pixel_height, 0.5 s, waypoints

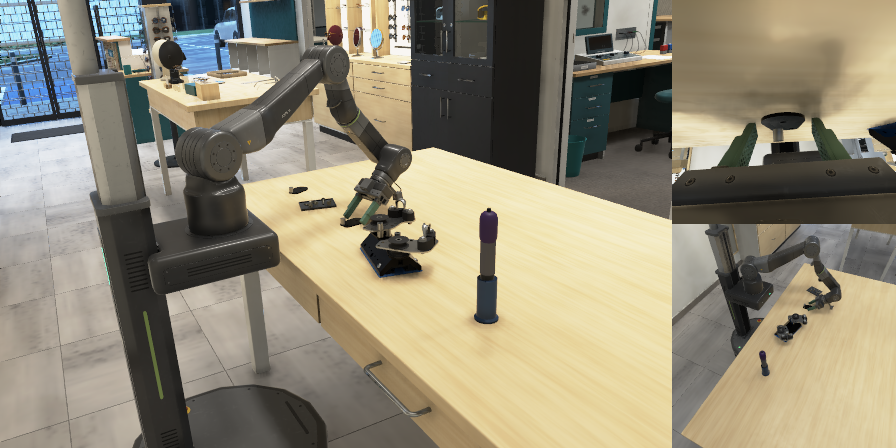R 19 604 1661, -60 64 -48, 62 0 -78, 66. Base. Camera 619, -2 35 94, 100 7 0

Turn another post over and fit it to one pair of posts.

R355216016500500500474
